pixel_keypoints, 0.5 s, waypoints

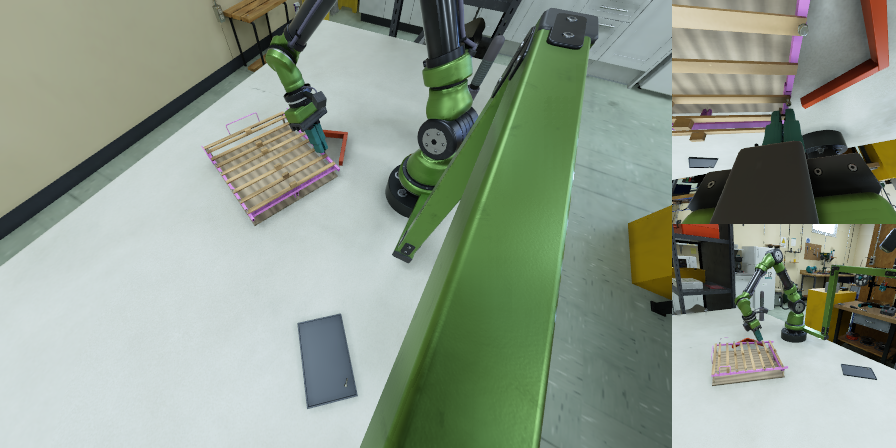R -43 -219 634, 33 65 68, 61 -70 37, 6. Camera 528, 0 -47 -88

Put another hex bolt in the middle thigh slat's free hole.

R468323503483389506487385501
